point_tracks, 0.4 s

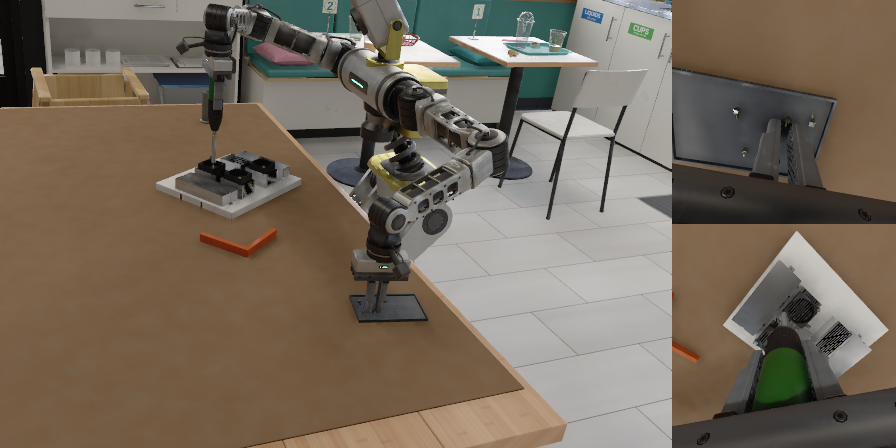R -304 -307 1822, -11 89 44, -38 -45 81, 37. L 79 169 1497, -11 89 44, -98 -2 -19, 9. Base. Camera 818, 11 -89 -44
0: (216.4, 53.7, 1.769)
1: (217.2, 104.7, 1.799)
2: (211.6, 97.6, 1.845)
10: (381.0, 254.1, 1.444)
11: (366.4, 304.6, 1.495)
12: (379.9, 304.6, 1.500)
base: (0.000, 0.000, 0.000)

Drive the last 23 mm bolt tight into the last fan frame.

0: (216.5, 53.5, 1.768)
1: (215.5, 102.2, 1.813)
2: (213.5, 99.7, 1.829)
10: (381.1, 254.1, 1.444)
11: (366.3, 304.6, 1.495)
12: (380.1, 304.6, 1.500)
